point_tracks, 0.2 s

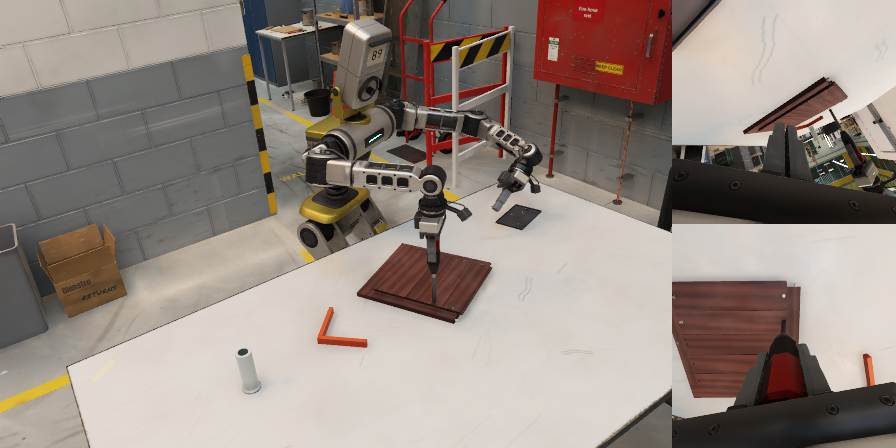R 253 76 1453, 10 87 49, -33 49 -80, 32. L 516 -54 1791, -56 82 -13, 12 -8 -99, 2. Base. Camera 982, -11 -87 -49
0: (431.9, 211.6, 1.394)
1: (434.5, 246.8, 1.474)
2: (430.6, 257.5, 1.432)
10: (515.5, 175.8, 1.807)
11: (497.5, 205.7, 1.781)
12: (494.7, 206.4, 1.802)
base: (0.000, 0.000, 0.000)

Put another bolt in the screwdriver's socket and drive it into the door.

0: (431.5, 211.5, 1.392)
1: (433.1, 250.1, 1.459)
2: (431.6, 254.2, 1.443)
10: (512.9, 179.9, 1.805)
11: (493.8, 206.7, 1.766)
12: (489.8, 206.9, 1.785)
